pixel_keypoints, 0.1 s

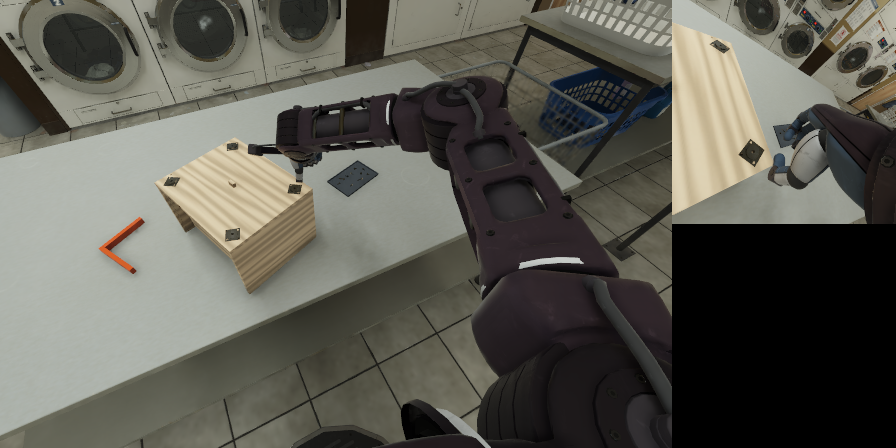R -78 -115 717, -4 62 78, 6 -78 62, 11, tips 14 22 90, 15 56 91, 6 36 62, -8 34 55, -18 33 50. Base. Head -26 51. Camera 735, 0 -62 -78

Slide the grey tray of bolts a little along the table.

R462355498464432496466415502t500500500i500500500m500500500r500500499l500500499 B502499500 E501500
